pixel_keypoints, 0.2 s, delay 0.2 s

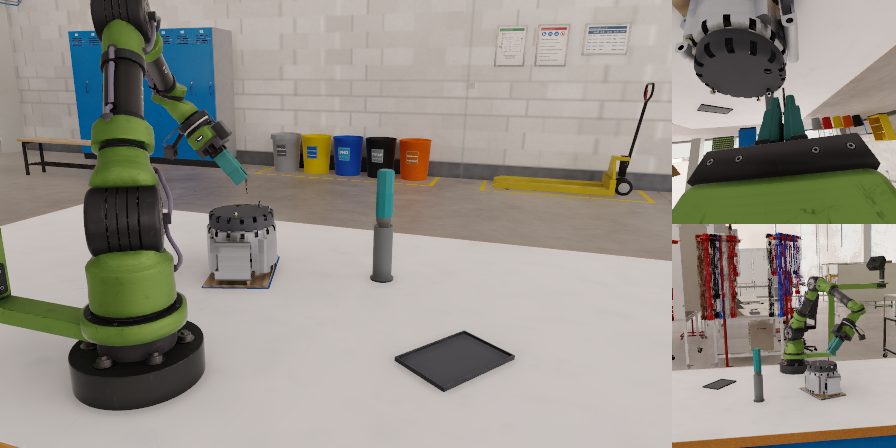R -205 -101 1093, 62 76 19, 1 -26 97, 8. Camera 383, 1 -97 -26

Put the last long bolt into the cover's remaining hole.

R366372505402439507405437500
